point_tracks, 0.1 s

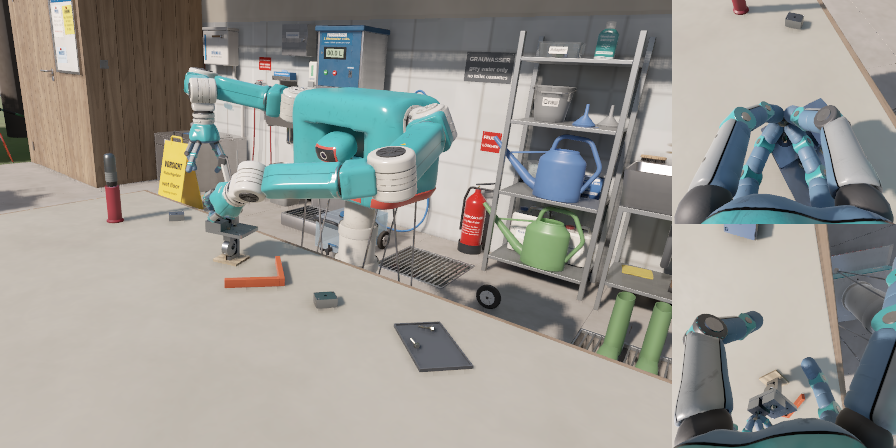R -375 -162 1362, -5 95 31, 98 11 -18, 54, tips 0 -33 123, 96 0 109, 0 34 123, -96 0 108. L -293 -35 1149, -56 24 79, 37 -78 50, 6, tips 0 9 122, 9 0 123, 0 -10 122, -10 0 122. Base. Camera 470, 6 -95 -31
0: (203.1, 124.4, 1.325)
1: (192.8, 165.6, 1.369)
2: (216.7, 167.8, 1.355)
3: (0.000, -0.033, 0.123)
4: (0.096, 0.000, 0.109)
5: (0.000, 0.034, 0.123)
6: (-0.096, 0.000, 0.108)
10: (233.3, 194.3, 1.054)
11: (216.9, 204.6, 1.155)
12: (211.5, 213.0, 1.142)
13: (0.000, 0.009, 0.122)
14: (0.009, 0.000, 0.123)
15: (0.000, -0.010, 0.122)
16: (-0.010, 0.000, 0.122)
base: (0.000, 0.000, 0.000)

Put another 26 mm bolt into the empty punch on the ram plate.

0: (203.2, 124.4, 1.325)
1: (192.8, 165.6, 1.369)
2: (216.6, 167.8, 1.355)
4: (0.096, 0.000, 0.108)
6: (-0.096, 0.000, 0.109)
10: (233.5, 195.2, 1.054)
11: (216.4, 206.4, 1.154)
12: (212.3, 212.8, 1.144)
13: (0.000, 0.006, 0.121)
14: (0.002, -0.001, 0.119)
15: (0.001, -0.003, 0.119)
16: (-0.004, -0.001, 0.120)
